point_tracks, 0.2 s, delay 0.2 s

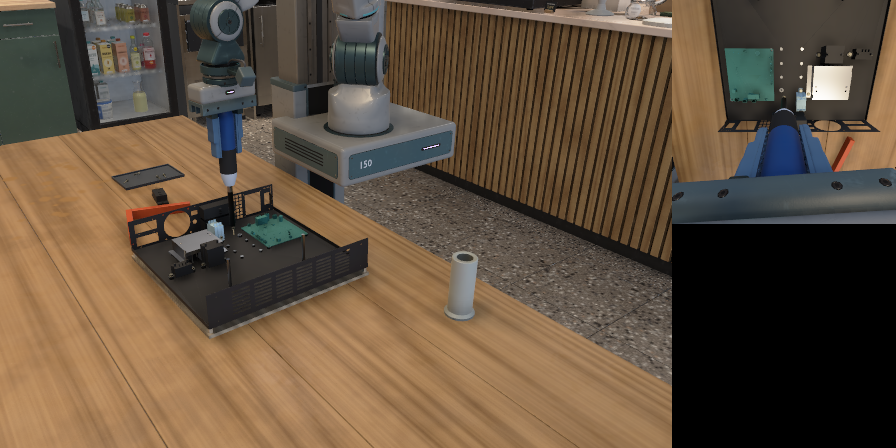R -199 -138 1102, 0 90 43, -73 29 -61, 32. Base. Camera 1304, 0 -90 -43
0: (220.6, 81.0, 1.051)
1: (237.6, 144.3, 1.118)
2: (213.3, 150.3, 1.086)
base: (0.000, 0.000, 0.000)

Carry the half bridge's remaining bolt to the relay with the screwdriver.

0: (220.5, 81.0, 1.051)
1: (230.3, 146.1, 1.108)
2: (220.8, 148.5, 1.096)
